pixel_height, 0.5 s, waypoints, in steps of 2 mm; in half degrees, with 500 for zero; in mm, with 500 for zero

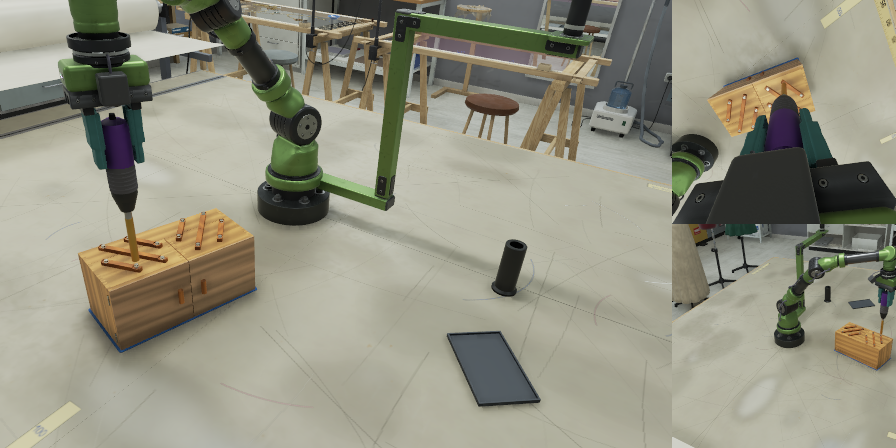R -272 282 630, 1 100 -2, -83 0 -55, 37. Camera 1348, 3 51 86, 100 -6 0

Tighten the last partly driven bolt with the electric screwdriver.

R118158530500500500490
